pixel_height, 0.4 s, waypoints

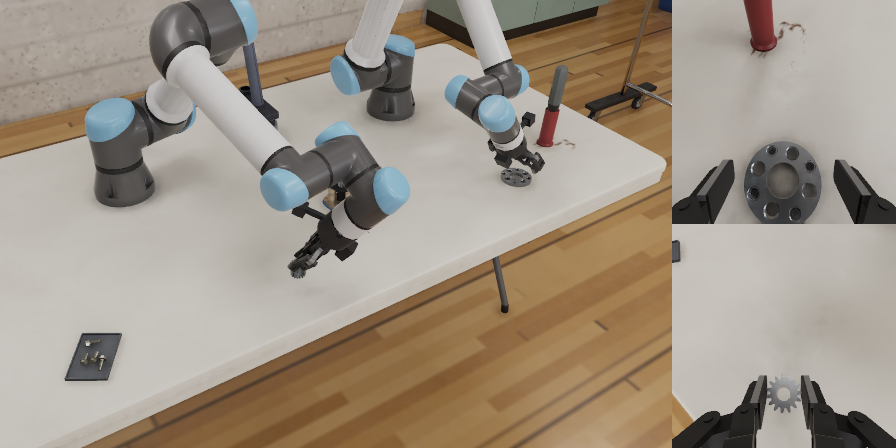R -61 896 1043, -61 77 20, 32 1 95, 31. L 492 934 1479, 43 77 46, 74 -1 -68, 85. Camera 985, 1 61 79, 100 -1 0

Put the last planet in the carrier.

R322209128501550500488 L519161051500500500500
